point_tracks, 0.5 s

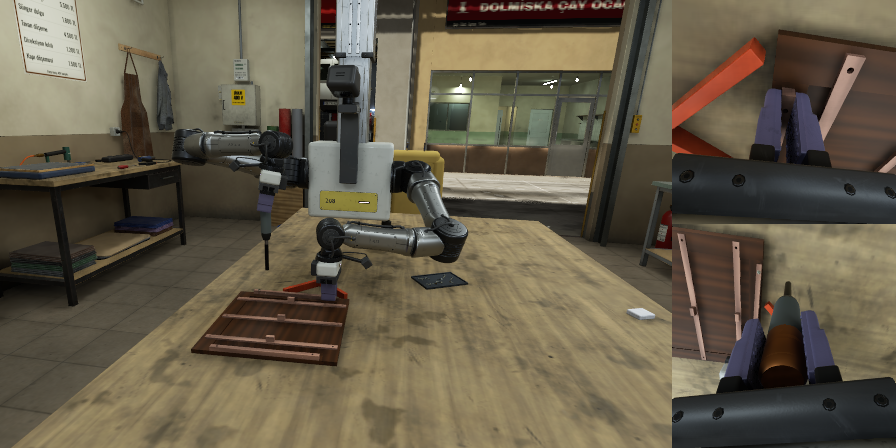R -201 -50 1082, -22 95 21, -18 -25 95, 30. L -19 193 1054, -2 97 25, -16 24 -96, 9. Base. Camera 1235, 2 -97 -25
0: (271.5, 163.1, 1.057)
1: (263.6, 207.1, 1.058)
2: (263.6, 203.4, 1.106)
10: (328.7, 251.8, 1.025)
11: (327.1, 295.7, 1.040)
12: (328.9, 291.3, 1.068)
base: (0.000, 0.000, 0.000)

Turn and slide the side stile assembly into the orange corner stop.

0: (271.4, 162.9, 1.057)
1: (263.6, 205.7, 1.073)
2: (263.5, 204.3, 1.092)
10: (329.0, 251.0, 1.031)
11: (327.6, 294.0, 1.051)
12: (328.9, 290.9, 1.071)
